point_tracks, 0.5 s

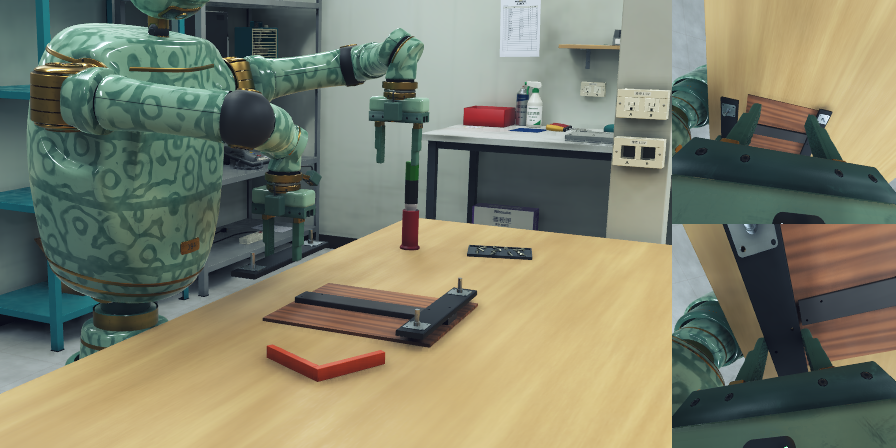R -99 54 1783, -2 98 20, 90 10 -41, 47. L 123 -131 1893, -2 98 19, 91 10 -40, 62. Base. Camera 502, 2 -98 -20
0: (282.6, 188.5, 1.759)
1: (266.5, 249.6, 1.797)
2: (298.1, 253.6, 1.769)
10: (398.6, 96.6, 1.870)
11: (416.1, 158.7, 1.877)
12: (377.5, 155.8, 1.910)
base: (0.000, 0.000, 0.000)

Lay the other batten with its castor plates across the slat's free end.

0: (282.2, 188.2, 1.758)
1: (268.4, 249.6, 1.793)
2: (295.3, 253.1, 1.770)
10: (398.2, 96.4, 1.868)
11: (415.8, 158.5, 1.875)
12: (377.2, 155.7, 1.908)
base: (0.000, 0.008, 0.000)
